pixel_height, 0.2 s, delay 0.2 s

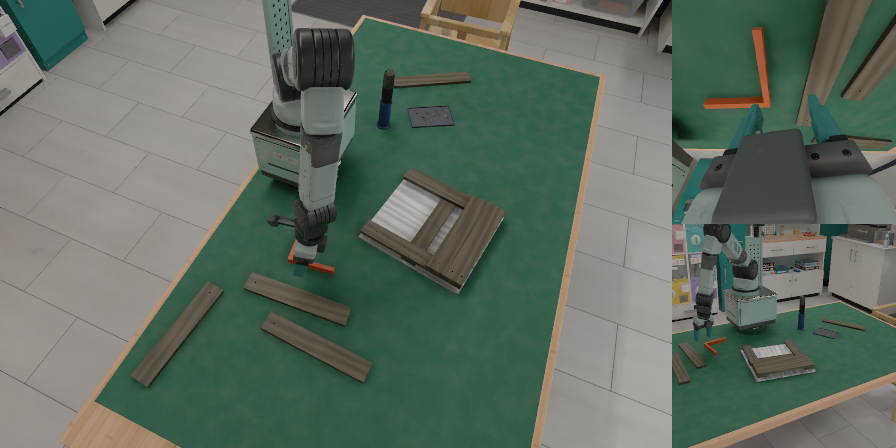R -86 1020 581, -19 98 2, -11 0 -99, 66. Camera 1108, 0 83 56, 100 0 0

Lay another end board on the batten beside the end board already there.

R268269086501525505500
